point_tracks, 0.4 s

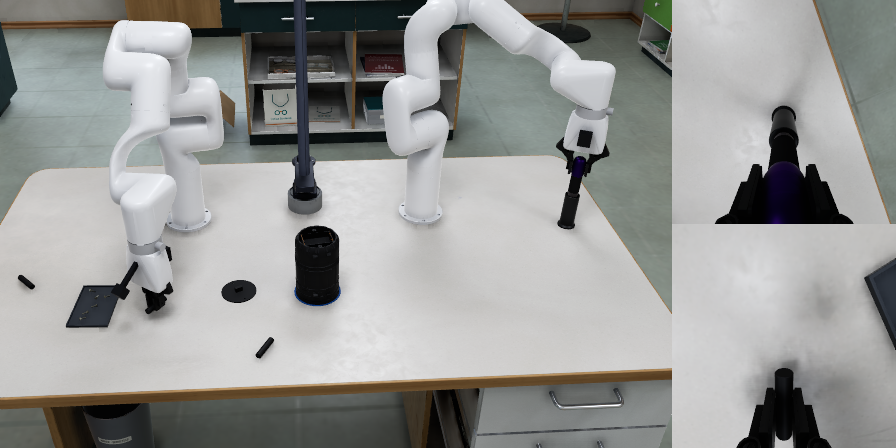R -422 172 1669, 0 83 56, -85 -29 43, 13. L 649 -157 1909, 0 83 56, 93 20 -30, 35. Camera 1119, 0 -83 -56
0: (146.9, 255.4, 1.602)
1: (159.4, 299.2, 1.662)
2: (149.0, 294.4, 1.676)
10: (587.0, 123.5, 1.842)
11: (588.8, 166.2, 1.900)
12: (567.6, 162.5, 1.917)

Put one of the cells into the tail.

0: (155.6, 226.1, 1.570)
1: (166.0, 272.3, 1.628)
2: (160.0, 269.3, 1.638)
10: (587.0, 123.5, 1.842)
11: (582.0, 165.0, 1.906)
12: (574.3, 163.7, 1.912)
